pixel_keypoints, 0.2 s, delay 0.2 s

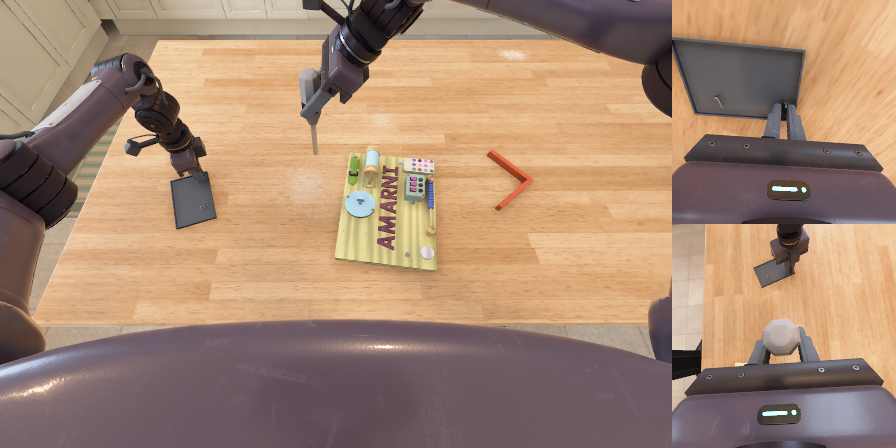R -49 -217 543, -60 37 71, 0 -89 46, 34. L -352 -125 782, 0 47 88, -33 -83 44, 9. Base. Head 0 62. Camera 649, 0 -47 -89

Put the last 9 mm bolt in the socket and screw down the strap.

R514241499471324514472313485 L342379501363419504365435500 B500500500 E500499
